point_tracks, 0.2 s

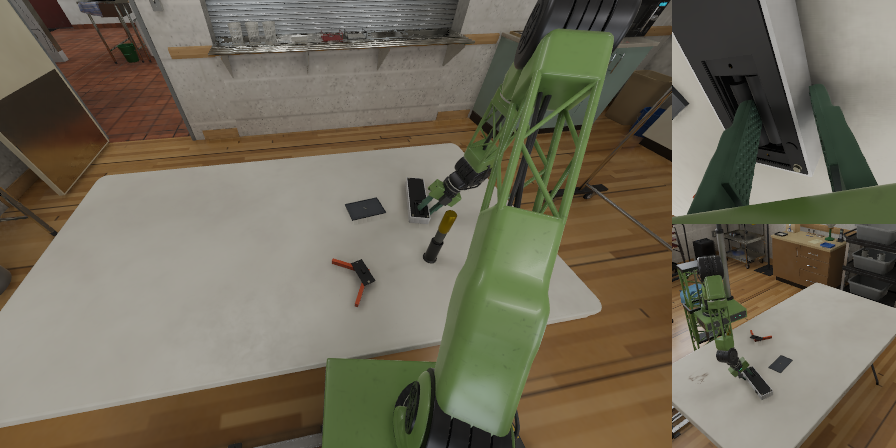R 356 -53 1031, -45 55 70, 88 39 26, 39. Base. Head 2 48. Camera 747, 0 -67 -74
0: (444.8, 191.1, 0.947)
1: (416.7, 207.0, 1.023)
2: (428.2, 212.8, 1.039)
base: (0.000, 0.000, 0.000)
head: (0.034, 0.836)

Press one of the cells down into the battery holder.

0: (445.1, 191.1, 0.947)
1: (417.2, 207.1, 1.023)
2: (428.2, 212.7, 1.039)
